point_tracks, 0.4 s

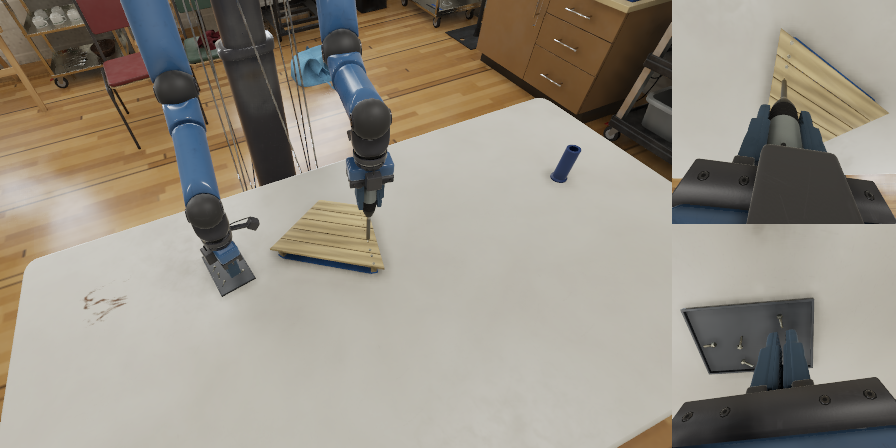R -265 117 964, 5 64 76, 63 57 -53, 8. L 77 -53 874, 5 64 77, -98 16 -7, 33. Base. Camera 832, -6 -64 -76
0: (218.2, 240.0, 0.873)
1: (229.2, 265.1, 0.972)
2: (234.4, 272.0, 0.957)
10: (368.9, 160.5, 0.782)
11: (357.0, 201.9, 0.872)
12: (379.0, 198.3, 0.876)
base: (0.000, 0.000, 0.000)

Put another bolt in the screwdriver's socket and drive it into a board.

0: (220.4, 241.0, 0.880)
1: (231.0, 265.7, 0.979)
2: (236.4, 272.8, 0.964)
10: (368.8, 163.3, 0.786)
11: (363.8, 203.0, 0.877)
12: (372.2, 201.6, 0.879)
